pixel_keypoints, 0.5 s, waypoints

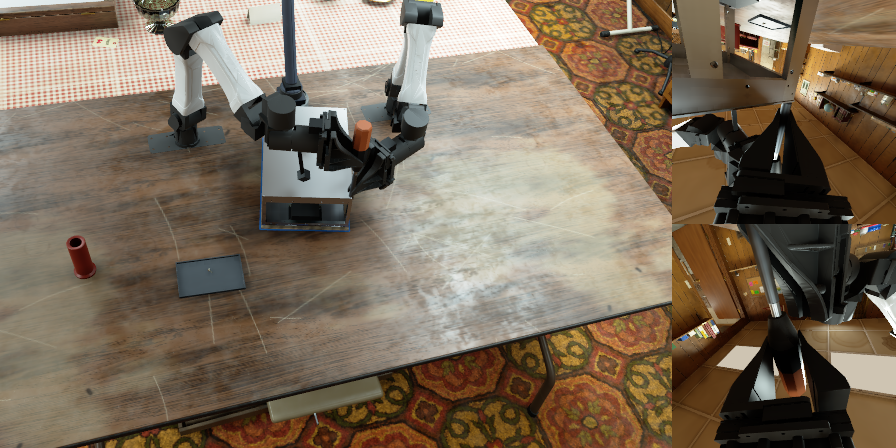R 47 -144 1491, 100 7 6, 1 -77 64, 36. L 41 -79 1573, -77 52 -37, 64 63 -44, 10. Camera 2071, 9 -62 -78

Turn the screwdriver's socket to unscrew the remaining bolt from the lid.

R466394500521412502520390497 L542397509520450503512445498
